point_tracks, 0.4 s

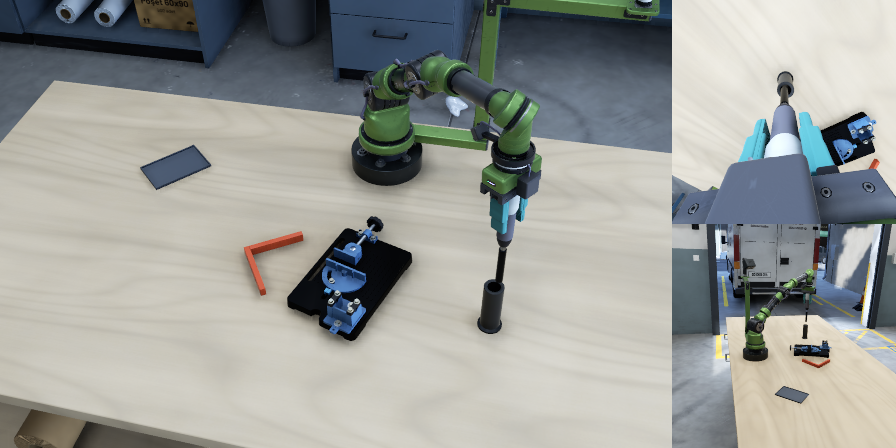R 295 -10 1404, 8 73 67, -77 48 -43, 34. Camera 1287, -5 -71 -70
0: (511.2, 162.6, 1.324)
1: (517.5, 209.9, 1.416)
2: (496.0, 224.9, 1.393)

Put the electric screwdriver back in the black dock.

0: (507.5, 167.8, 1.337)
1: (507.3, 219.0, 1.422)
2: (499.4, 224.6, 1.414)
